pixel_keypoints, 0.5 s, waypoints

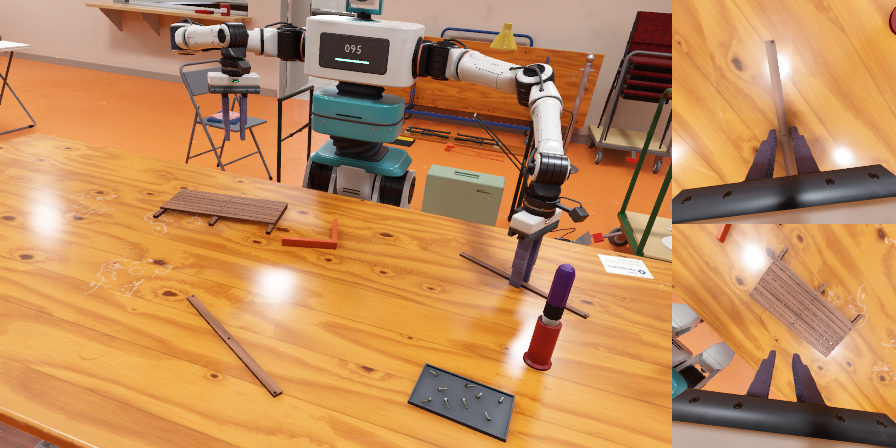R -278 -244 1340, -7 90 44, -93 9 -34, 30. L 409 122 1082, -7 90 44, -75 25 -62, 26. Base. Camera 570, 7 -89 -44

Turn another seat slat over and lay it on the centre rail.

R398301500 L694508499677583501686574497 B500500500
